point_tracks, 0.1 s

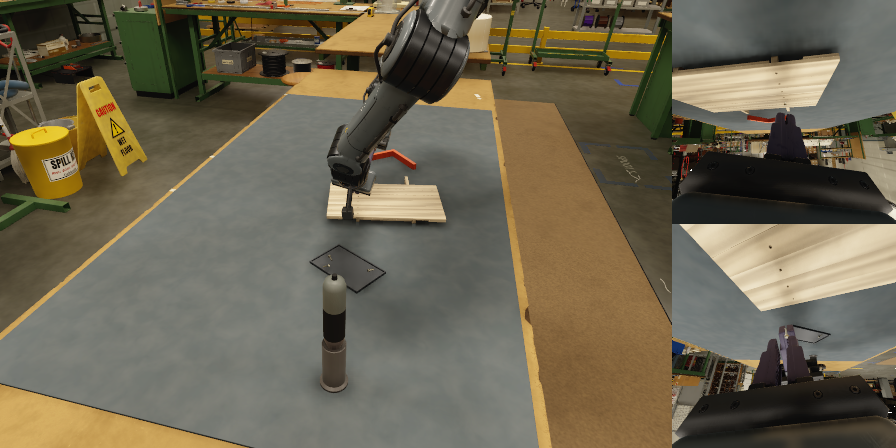R 58 -138 1131, -31 95 -8, 94 30 -14, 14. L 50 -93 1128, 10 12 99, -94 -30 13, 2. Base. Camera 626, 1 -84 -54
0: (372.2, 125.2, 1.141)
1: (351.5, 167.0, 1.133)
2: (364.2, 170.8, 1.129)
10: (351.9, 175.5, 1.009)
11: (350.7, 185.1, 1.129)
12: (358.7, 187.5, 1.126)
base: (0.000, 0.000, 0.000)

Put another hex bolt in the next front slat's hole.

0: (373.0, 126.5, 1.140)
1: (352.3, 168.4, 1.133)
2: (365.0, 172.1, 1.128)
10: (351.9, 175.5, 1.009)
11: (350.9, 185.1, 1.129)
12: (358.5, 187.4, 1.126)
